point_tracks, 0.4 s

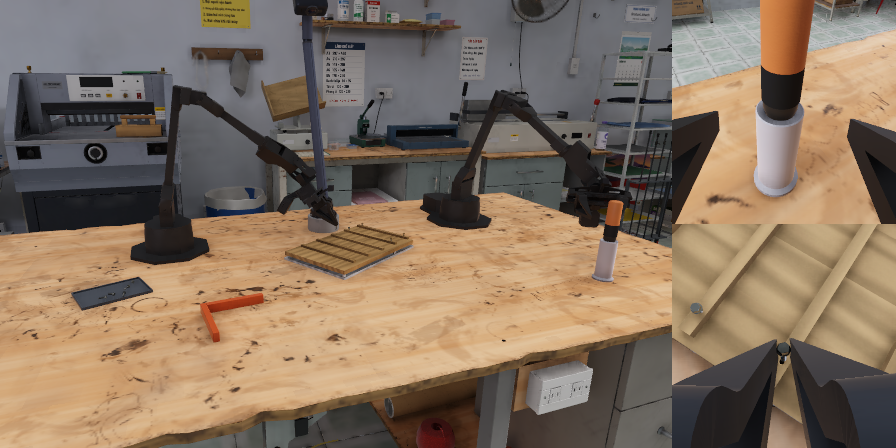R -7 -4 1399, 57 81 12, -9 20 -97, 6. L 671 -16 1215, -25 59 -77, -96 -9 25, 63. Camera 1230, 1 -96 -29
0: (308.7, 187.3, 1.385)
1: (333.1, 220.6, 1.412)
2: (332.2, 222.4, 1.387)
10: (595.6, 190.8, 1.307)
11: (585.1, 215.1, 1.225)
12: (621.6, 218.0, 1.204)

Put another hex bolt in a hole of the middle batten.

0: (308.2, 192.2, 1.382)
1: (332.7, 225.1, 1.411)
2: (332.2, 226.8, 1.391)
10: (595.6, 190.8, 1.307)
11: (585.1, 215.1, 1.225)
12: (621.6, 217.9, 1.204)
